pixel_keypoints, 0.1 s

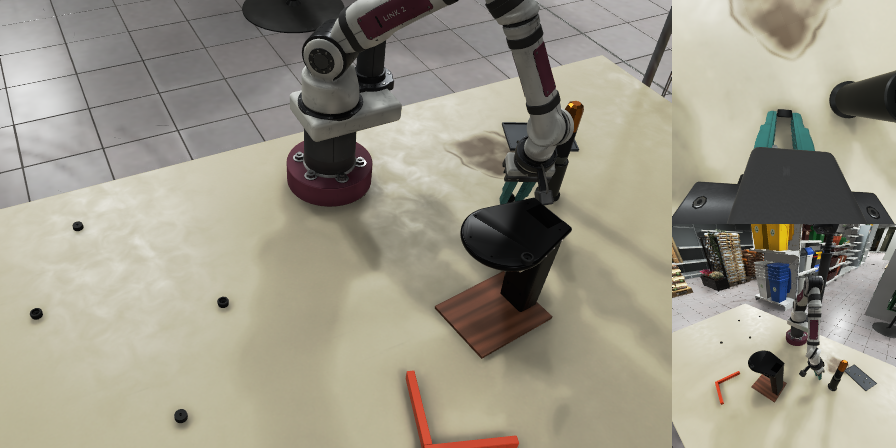R 340 -49 1295, -2 44 90, 100 2 1, 18. Camera 871, 2 -72 -69

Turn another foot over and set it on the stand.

R692406493667456493683456493
